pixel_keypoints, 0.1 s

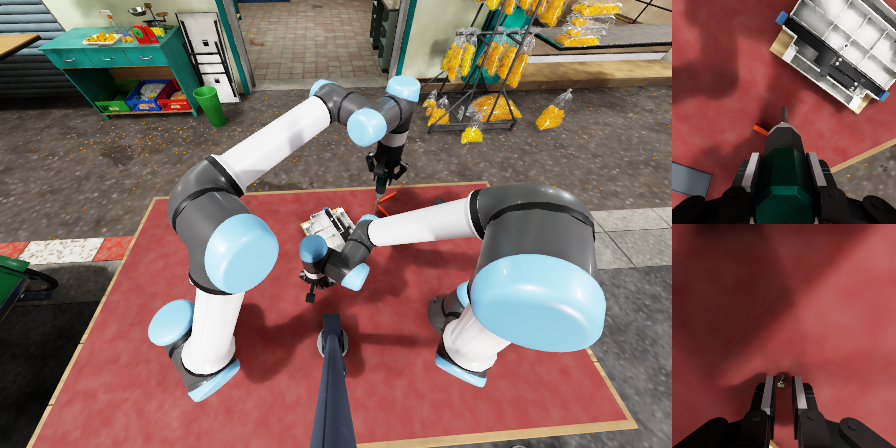R -64 224 828, -1 57 82, -98 -17 11, 12. L 157 -152 748, 0 57 82, -90 -36 25, 33. Camera 852, 0 -56 -83

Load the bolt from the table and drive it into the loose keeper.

R480569501486589503478588499 L553384498543429493548431504
